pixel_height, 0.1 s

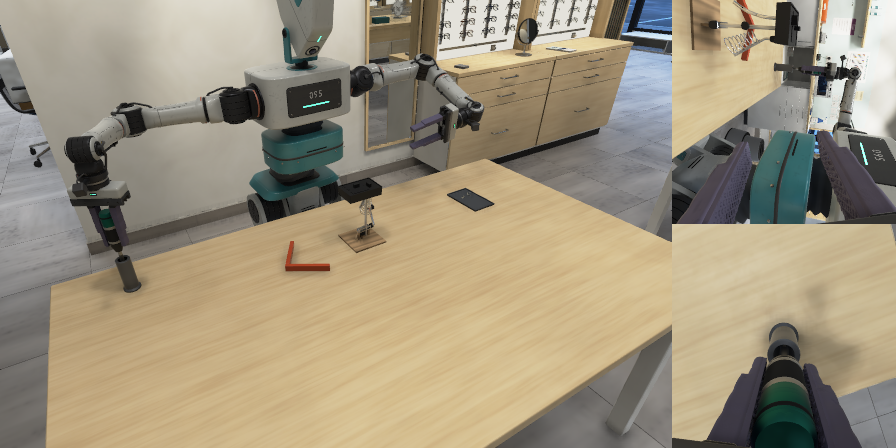R -607 624 949, 0 100 0, -100 0 1, 34. L 257 538 1425, -89 19 -42, -7 -96 -28, 64. Base. Camera 784, -2 53 85, 100 3 0

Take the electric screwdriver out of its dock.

R112229194500500500490 L420145216532492491491 B500500500
